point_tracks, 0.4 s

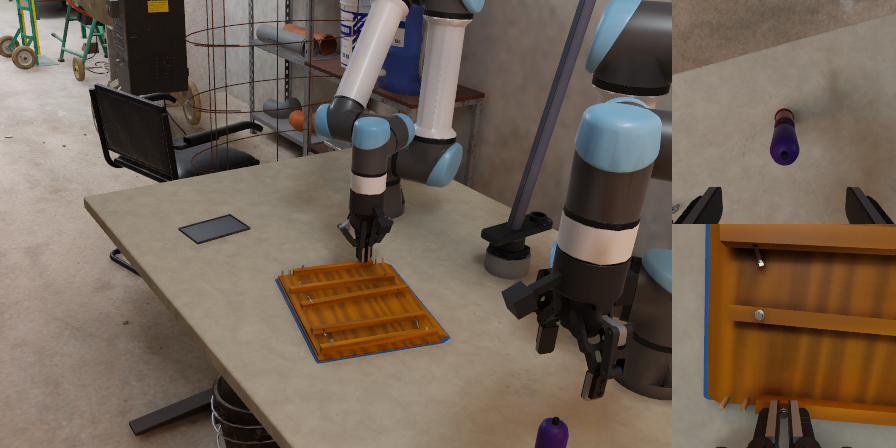R 62 59 1609, -4 90 43, -92 14 -37, 6. L 265 161 828, -4 90 43, -32 -42 85, 83. Camera 1547, 4 -90 -43
0: (366.1, 199.9, 1.558)
1: (368.4, 248.6, 1.614)
2: (357.8, 250.4, 1.605)
10: (587.4, 271.8, 0.777)
11: (541.9, 339.0, 0.872)
12: (595.5, 391.8, 0.784)

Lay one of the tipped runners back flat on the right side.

0: (366.4, 199.8, 1.558)
1: (367.0, 248.6, 1.614)
2: (359.4, 250.4, 1.605)
